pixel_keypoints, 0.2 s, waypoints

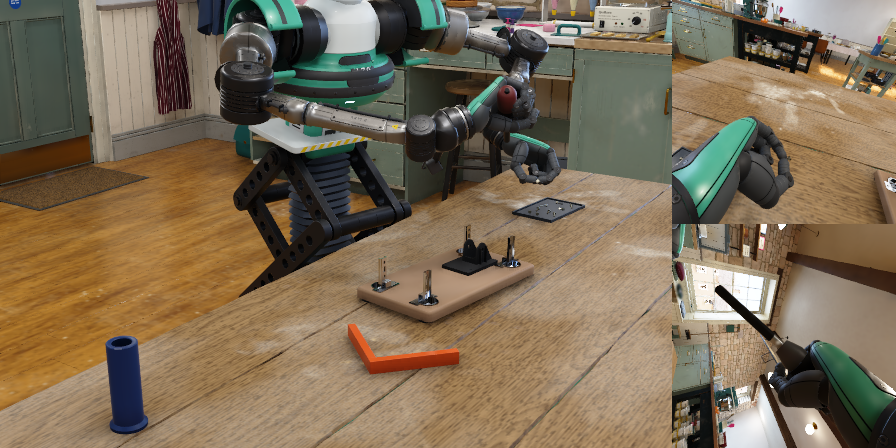R 353 -185 1537, 97 19 -12, 23 -85 47, 0, tips 35 62 103, 20 36 70, 6 35 71, -9 30 68, -22 29 67. L 408 -77 1839, -7 86 -50, -99 0 12, 0, tips 18 -40 106, 19 -53 107, 6 -43 67, -10 -42 60, -21 -40 54. Base. Camera 594, -1 -95 -31

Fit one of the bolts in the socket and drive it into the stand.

R647315504715341504717327504t499503499i500509489m500506482r499510481l500509477 L691371490692440484702438484t500499500i500501499m500500500r500500500l500500500 B500500500
